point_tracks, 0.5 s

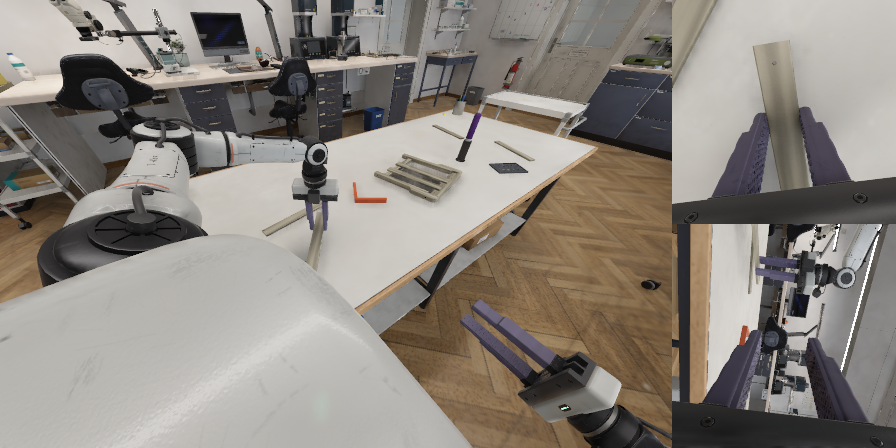R 265 175 428, -57 -54 61, -1 -75 -67, 46. L -58 5 743, 1 74 67, 100 5 -6, 33. Base. Head 55 42. Camera 1316, 0 -74 -67
0: (545.8, 374.9, 0.355)
1: (467.0, 322.4, 0.450)
2: (481.1, 306.0, 0.406)
10: (315.3, 194.7, 0.663)
11: (325.5, 224.9, 0.742)
12: (309.7, 224.1, 0.745)
base: (0.000, 0.000, 0.000)
head: (0.961, 0.733)

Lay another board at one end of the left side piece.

0: (545.5, 374.8, 0.355)
1: (466.8, 322.3, 0.451)
2: (480.9, 306.0, 0.407)
10: (295.9, 175.1, 0.715)
11: (305.9, 203.0, 0.805)
12: (293.6, 207.0, 0.787)
